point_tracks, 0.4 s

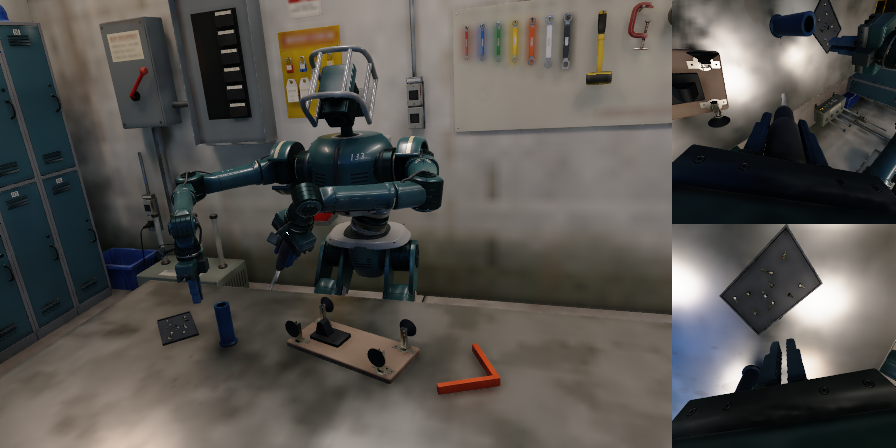R -383 203 1352, 10 94 32, 2 -32 95, 9. L -130 80 1231, -31 64 70, -60 -70 37, 36. Base. Camera 677, -10 -94 -32
0: (188.2, 256.5, 1.314)
1: (195.1, 298.9, 1.338)
2: (198.1, 294.0, 1.366)
10: (295.5, 224.3, 1.147)
11: (277.1, 246.7, 1.241)
12: (289.6, 262.9, 1.220)
base: (0.000, 0.000, 0.000)

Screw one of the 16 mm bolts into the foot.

0: (177.9, 271.0, 1.311)
1: (182.2, 312.9, 1.338)
2: (191.1, 308.3, 1.360)
10: (295.5, 223.9, 1.146)
11: (281.0, 251.3, 1.234)
12: (285.5, 257.1, 1.227)
